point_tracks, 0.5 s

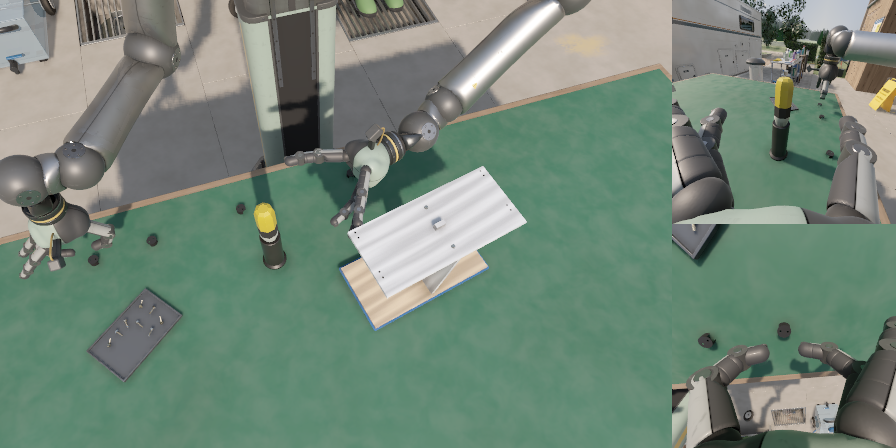R -480 52 905, -6 50 87, -94 26 -21, 30, tips 0 -25 129, 23 103 129, 0 23 131, -23 103 129. L -36 -63 838, -83 48 -28, -56 -73 39, 126, tips 0 76 145, 23 -108 123, 0 -74 146, -23 -102 129. Base. Camera 1634, 2 -49 -87
0: (55.5, 218.4, 0.801)
1: (97.6, 246.7, 0.910)
2: (70.2, 253.7, 0.900)
3: (0.000, -0.025, 0.129)
4: (0.023, 0.103, 0.129)
5: (0.000, 0.023, 0.131)
6: (-0.023, 0.103, 0.129)
10: (369.3, 157.4, 0.871)
11: (292.8, 159.6, 0.866)
12: (337.5, 217.7, 0.809)
13: (0.000, 0.076, 0.145)
14: (0.023, -0.108, 0.123)
15: (0.000, -0.074, 0.146)
16: (-0.023, -0.102, 0.129)
base: (0.000, 0.000, 0.000)

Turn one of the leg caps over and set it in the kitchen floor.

0: (57.2, 220.0, 0.810)
1: (98.0, 245.6, 0.921)
2: (73.0, 258.9, 0.904)
6: (-0.023, 0.102, 0.129)
10: (369.5, 157.5, 0.871)
11: (293.0, 159.7, 0.866)
12: (337.7, 217.9, 0.810)
14: (0.023, -0.111, 0.116)
base: (0.000, 0.000, 0.001)
